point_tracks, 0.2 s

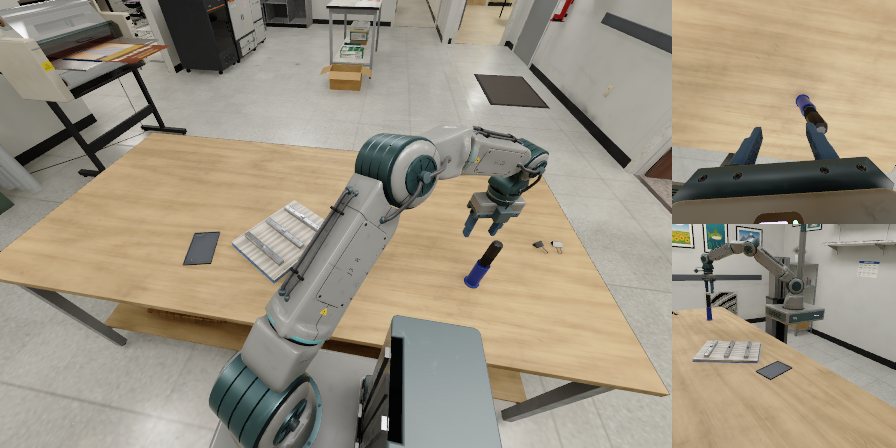R 387 19 727, -1 69 73, 100 -4 5, 62. Base. Head -80 47. Camera 784, 0 -68 -73
0: (498.9, 196.3, 0.640)
1: (464.0, 230.7, 0.725)
2: (493.5, 229.5, 0.729)
base: (0.000, 0.000, 0.000)
head: (-1.395, 0.816)

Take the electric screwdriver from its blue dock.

0: (515.5, 199.0, 0.635)
1: (478.5, 233.3, 0.721)
2: (508.1, 232.0, 0.725)
